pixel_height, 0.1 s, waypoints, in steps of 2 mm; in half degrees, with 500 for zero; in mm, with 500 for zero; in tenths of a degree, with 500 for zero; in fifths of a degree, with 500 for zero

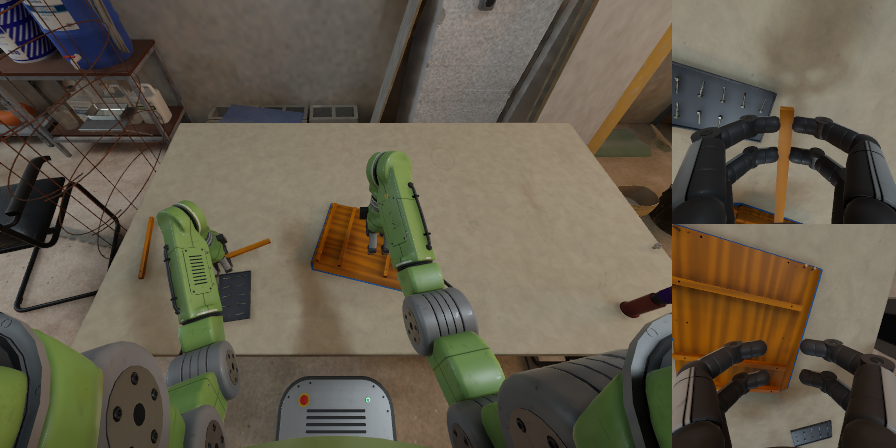R 111 678 392, 0 99 -13, -1 -13 -99, 32, tips 18 -24 130, 18 24 131, -18 24 130, -18 -24 131. L -334 740 368, -3 99 14, -44 -13 89, 9, tips 18 14 129, 18 -11 128, -18 -12 128, -18 12 128. Base. Head 0 56. Camera 1571, 0 83 56, 100 0 0

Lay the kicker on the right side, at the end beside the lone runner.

R366237449498500500500t500500500i500500500m500501500r500500500 L238255418515521506491t500497498i500506497m500506497r500493497 B500500500 E500502
